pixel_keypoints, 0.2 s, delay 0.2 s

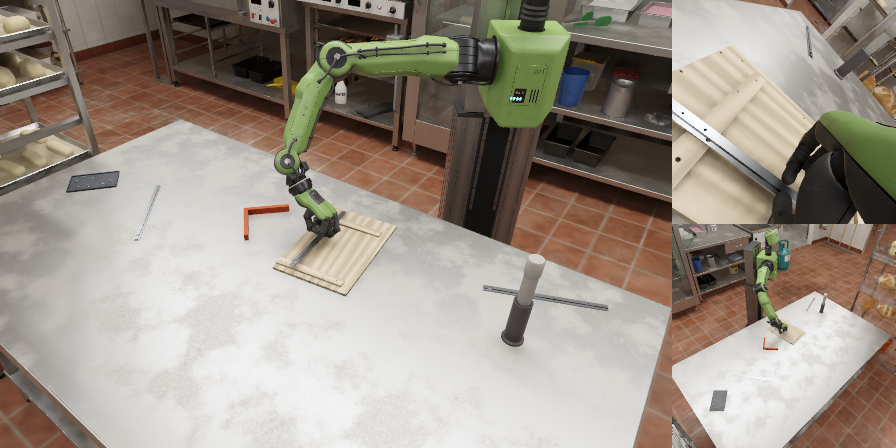R -39 36 1354, -6 88 47, 87 27 -40, 3, tips 18 33 107, 19 58 108, 6 45 62, -10 43 56. Base. Camera 845, 0 -81 -59

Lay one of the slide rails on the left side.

R487461502482519500487522503t501506496i501494497m500500501r500500500 B500500500
